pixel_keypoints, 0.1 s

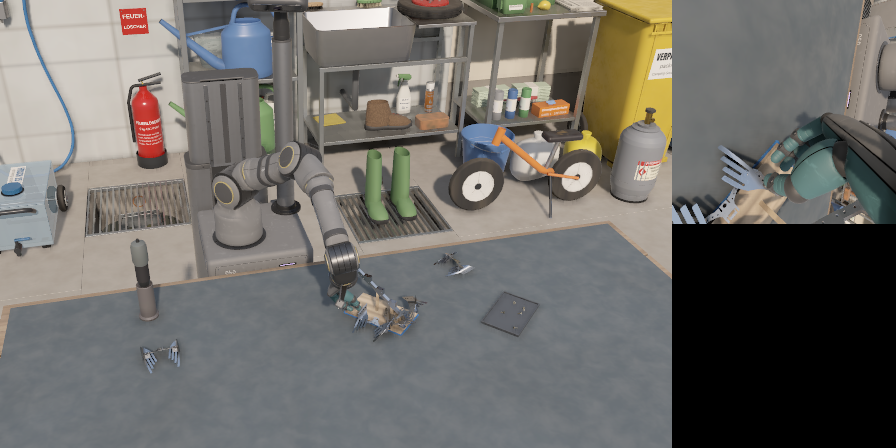R 43 198 1683, 58 61 55, -68 -1 73, 13, tips 13 27 104, 18 52 106, 4 53 105. Base. Camera 1843, 1 -86 -52

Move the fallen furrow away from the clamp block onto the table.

R492585505527627503515625506t500498500i500500500m500500500
